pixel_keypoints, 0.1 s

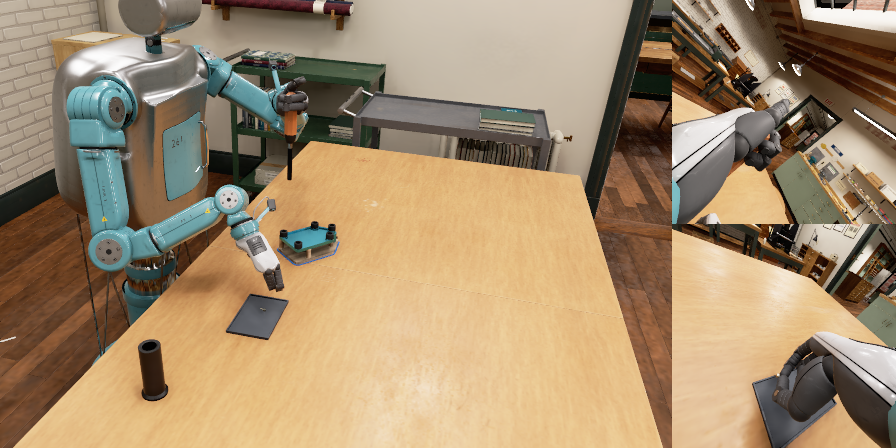R -138 146 1322, 17 81 57, 44 45 -77, 0, tips 18 41 105, 19 54 107, 6 45 63. L -137 -263 1261, -49 25 -83, -87 -20 46, 0, tips 65 -95 80, 23 -37 62, 5 -34 58. Base. Camera 783, 4 -89 -45

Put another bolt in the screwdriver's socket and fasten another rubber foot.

R425534492438583504443593501t500504498i500496498 L466312500433318500440319500t500500500i500497497m501495496
